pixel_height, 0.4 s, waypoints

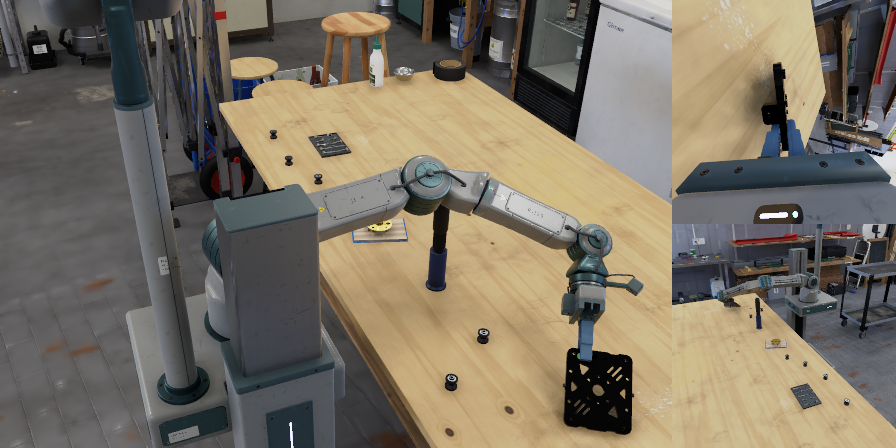R 453 926 987, -17 57 -81, -12 -82 -55, 9. Base. Camera 1006, -1 54 84, 100 1 0

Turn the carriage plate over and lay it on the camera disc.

R592347141553500488491 B500500500
